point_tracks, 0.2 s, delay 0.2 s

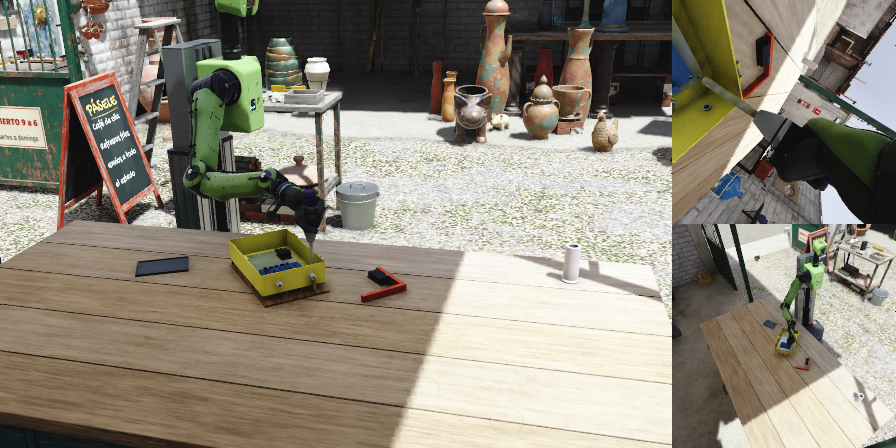R -69 5 1728, 0 48 -88, 99 9 5, 0, tips 36 65 101, 20 35 72, 6 34 71, -9 30 66. Base. Camera 1590, -3 -93 -37
0: (309.3, 203.0, 1.833)
1: (303.6, 224.5, 1.727)
2: (311.6, 225.3, 1.728)
3: (0.036, 0.065, 0.101)
4: (0.020, 0.035, 0.072)
5: (0.006, 0.034, 0.071)
6: (-0.009, 0.030, 0.066)
base: (0.000, 0.000, 0.000)

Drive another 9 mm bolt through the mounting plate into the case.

0: (309.1, 204.4, 1.835)
1: (303.8, 226.0, 1.729)
2: (311.8, 226.8, 1.730)
3: (0.033, 0.068, 0.100)
4: (0.022, 0.045, 0.055)
5: (0.006, 0.042, 0.056)
6: (-0.010, 0.042, 0.054)
